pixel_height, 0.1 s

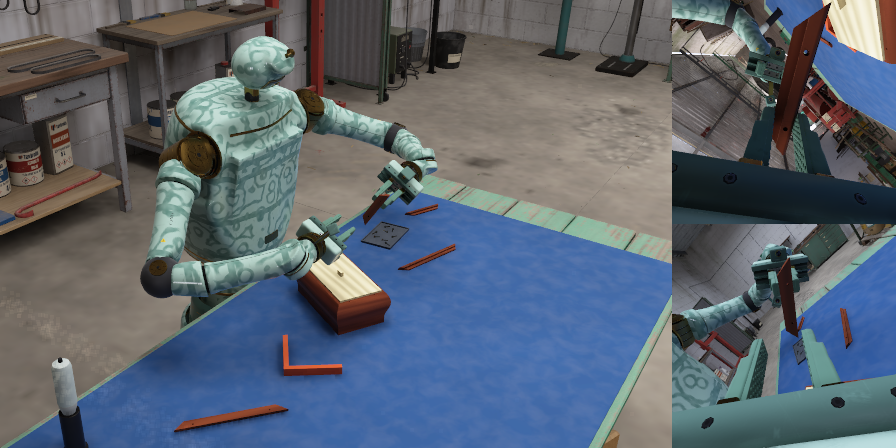R 36 847 1656, 55 1 84, 72 49 -48, 36. L 133 823 1756, -56 17 -81, 73 55 -39, 20. Base. Camera 1087, 1 45 89, 100 -2 0

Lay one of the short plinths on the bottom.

R348220240501500501500 L370203265484499503492 B500500500
